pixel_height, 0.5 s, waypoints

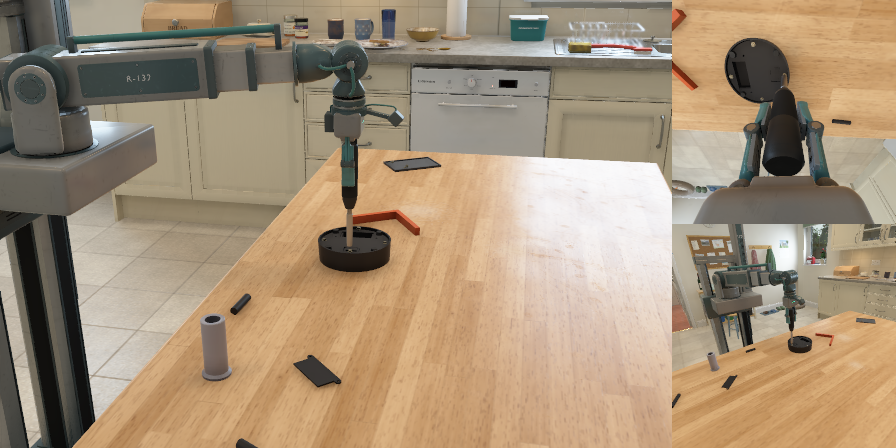R 20 465 1497, 0 100 2, -15 2 -99, 33. Base. Camera 674, -1 36 93, 100 2 0

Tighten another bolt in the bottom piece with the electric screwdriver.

R349176205500501500468 B500500500
